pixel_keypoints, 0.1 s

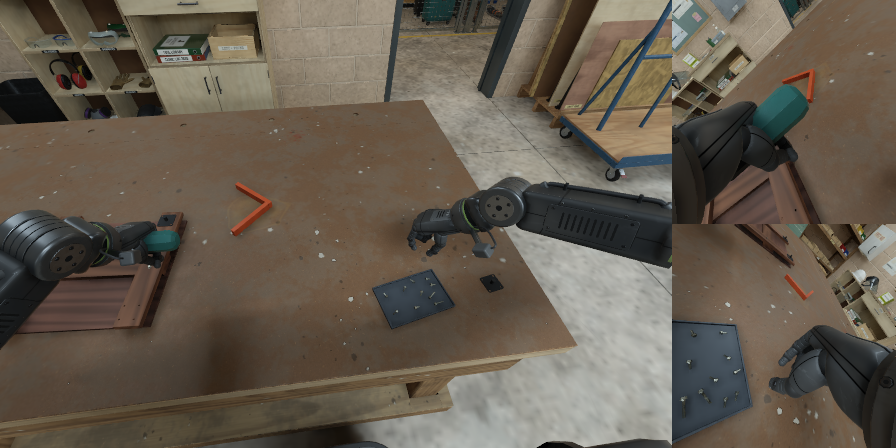R 182 53 641, 0 66 76, -89 -35 30, 10, tips 12 23 105, 13 56 106, 6 36 62, -9 33 55, -18 33 50. L -328 65 566, 8 65 76, 0 76 -65, 0, tips 13 -39 97, 19 -20 92, 5 -35 64, -8 -32 62, -19 -31 61. Base. Camera 596, 0 -65 -76

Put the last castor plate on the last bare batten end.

R615481501606544499590533503t500500500i500500500m500500500r500500500l500500500 L285485497323556498327542498t504486494i505517481m500499497r500498493l501498490 B500500500
